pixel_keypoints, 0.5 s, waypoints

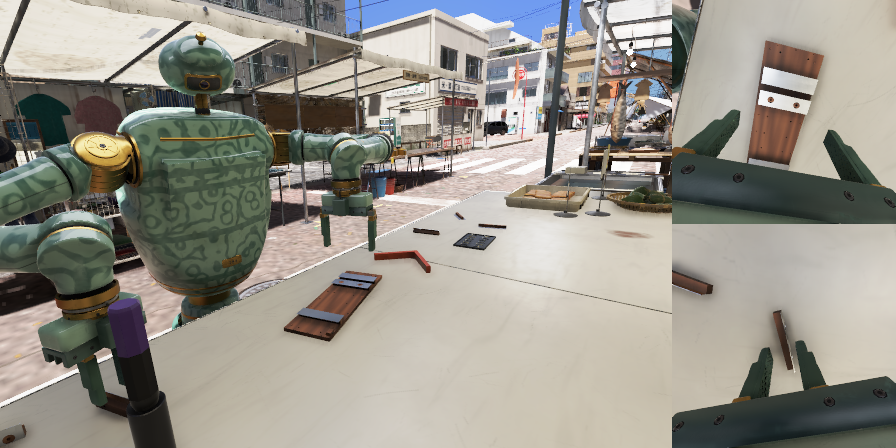R -320 231 493, 5 97 25, 37 -25 90, 30. L 31 46 820, 5 97 25, 90 6 -43, 105. Base. Camera 374, -5 -97 -25

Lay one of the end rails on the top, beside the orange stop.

R262656518264783519296747518 L509453500
